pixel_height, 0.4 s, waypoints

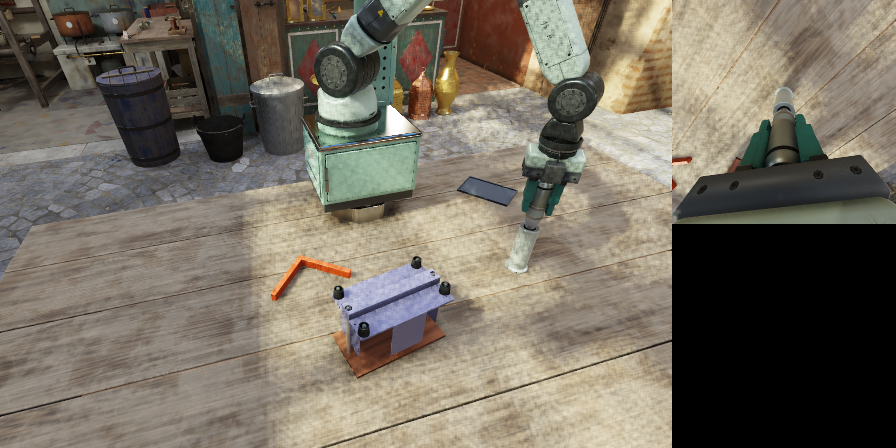R 398 448 642, 0 100 0, 94 0 -35, 33. Camera 618, -2 60 80, 100 3 0

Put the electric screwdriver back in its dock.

R535208161500500500490
